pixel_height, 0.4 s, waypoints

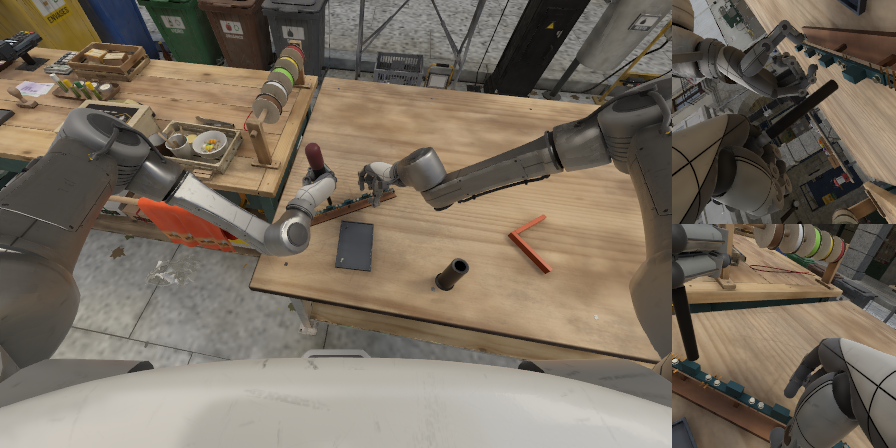R 89 641 495, -24 97 -10, -39 0 92, 21, tips 15 25 122, 17 77 123, 6 47 80, -11 43 72. L -65 523 504, -33 6 94, -94 6 -33, 0, tips 23 -68 113, 22 -45 68, 5 -44 69, -11 -41 63. Base. Head 0 58. Camera 678, 0 85 53, 100 0 0

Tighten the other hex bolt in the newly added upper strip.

R365195037500500500499t500499500m500500500r500500500 L323162148492501517500t501498498i500500499m500492495r499497498 B500500500
